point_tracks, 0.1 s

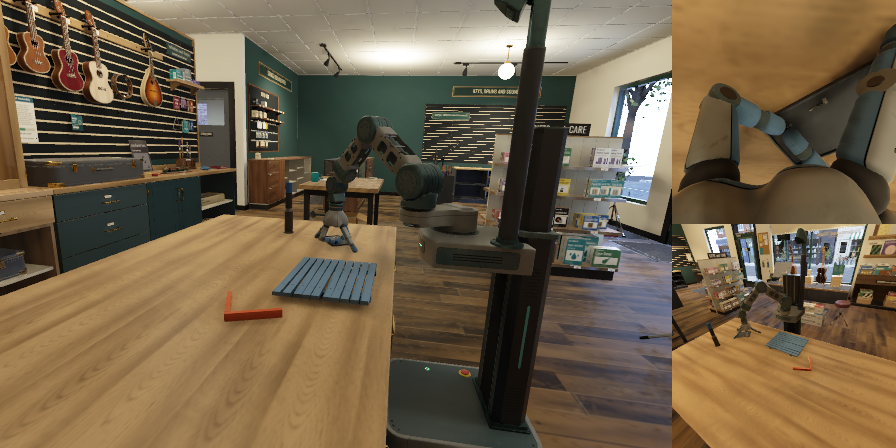R -7 97 1484, -4 98 21, 78 -10 61, 5, tips 0 -11 127, 128 0 135, 0 12 127, -129 0 134. Base. Camera 398, 4 -98 -21
0: (334.6, 218.0, 1.458)
1: (331.1, 246.5, 1.476)
2: (335.7, 245.7, 1.491)
3: (0.000, -0.011, 0.127)
4: (0.128, 0.000, 0.135)
5: (0.000, 0.012, 0.127)
6: (-0.129, 0.000, 0.134)
base: (0.000, 0.000, 0.000)

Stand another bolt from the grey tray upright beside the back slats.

0: (334.8, 220.5, 1.458)
1: (331.8, 248.8, 1.478)
2: (335.6, 248.1, 1.490)
3: (0.000, -0.007, 0.128)
4: (0.124, 0.000, 0.138)
5: (0.000, 0.007, 0.128)
6: (-0.124, 0.000, 0.138)
